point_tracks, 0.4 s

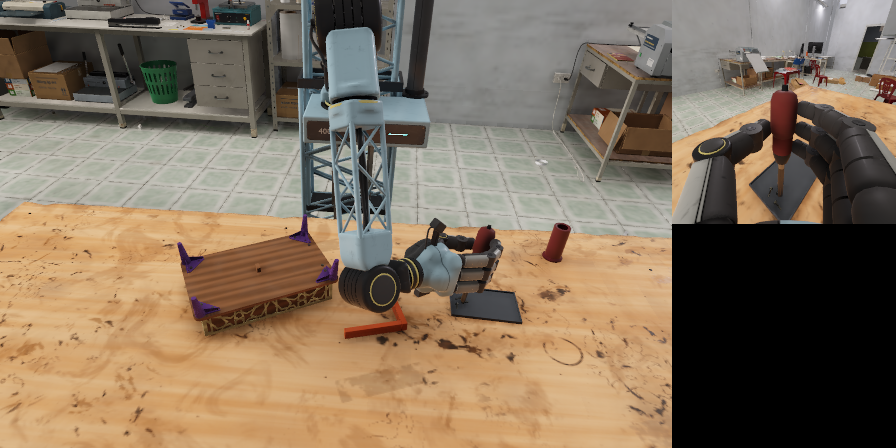R 290 57 914, 84 -18 51, 53 48 -70, 29, tips 0 -28 176, 30 24 178, 0 24 178, -30 21 178. Camera 702, 2 -83 -56
0: (434.1, 264.2, 0.853)
1: (468.2, 244.6, 0.931)
2: (486.1, 257.2, 0.896)
3: (0.000, -0.028, 0.176)
4: (0.030, 0.024, 0.178)
5: (0.000, 0.024, 0.178)
6: (-0.030, 0.021, 0.178)

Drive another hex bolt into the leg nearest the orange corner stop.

0: (437.4, 245.5, 0.865)
1: (468.3, 237.3, 0.951)
2: (481.5, 243.2, 0.926)
3: (0.000, -0.006, 0.168)
4: (0.030, 0.012, 0.175)
5: (0.000, 0.011, 0.174)
6: (-0.030, 0.011, 0.174)
